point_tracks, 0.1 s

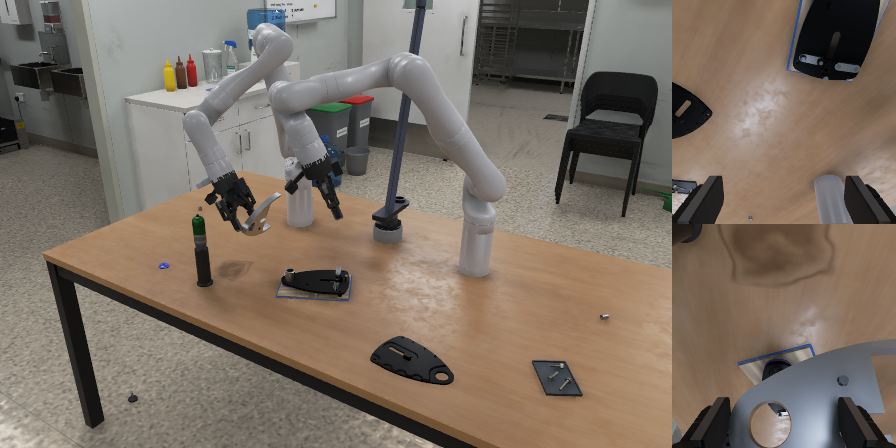R -265 -9 1635, 42 89 18, 43 -37 82, 72. L 0 -42 1433, 39 83 41, -9 -41 91, 80. Camera 844, 0 -91 -42
0: (225.6, 182.8, 1.613)
1: (235.2, 225.8, 1.597)
2: (253.0, 214.1, 1.673)
10: (316.3, 165.9, 1.384)
11: (333.2, 199.2, 1.479)
12: (336.9, 214.2, 1.388)

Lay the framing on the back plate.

0: (232.8, 186.3, 1.591)
1: (246.6, 227.4, 1.564)
2: (264.6, 216.4, 1.633)
10: (311.2, 172.2, 1.379)
11: (324.8, 202.7, 1.483)
12: (337.5, 217.3, 1.397)
